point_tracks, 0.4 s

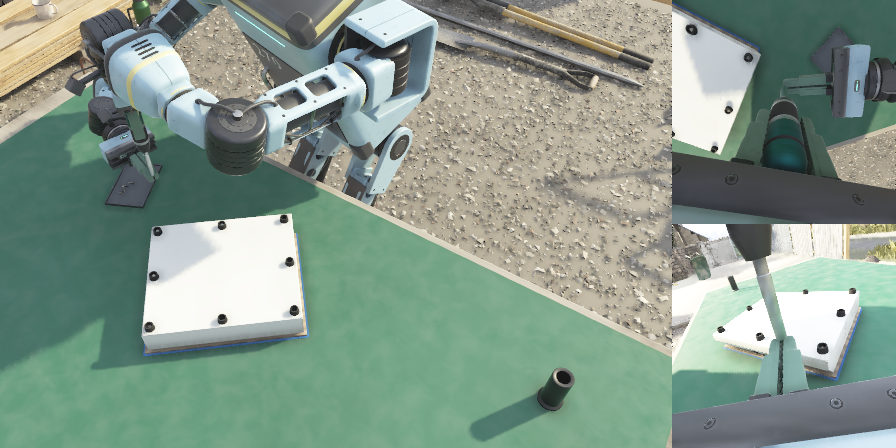R -405 -109 1300, 64 68 -36, -76 49 -42, 2. L -397 -194 1186, -1 65 76, -35 -71 60, 31. Base. Camera 1819, 0 -65 -76
0: (122.4, 139.2, 1.344)
1: (154.7, 171.2, 1.304)
2: (145.8, 175.7, 1.295)
10: (120.6, 75.8, 1.095)
11: (134.7, 118.4, 1.202)
12: (138.5, 134.0, 1.171)
base: (0.000, 0.000, 0.000)

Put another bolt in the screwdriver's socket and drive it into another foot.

0: (122.3, 138.8, 1.343)
1: (154.3, 170.8, 1.303)
2: (146.1, 174.9, 1.294)
10: (120.2, 74.4, 1.093)
11: (135.3, 121.9, 1.190)
12: (136.8, 128.0, 1.178)
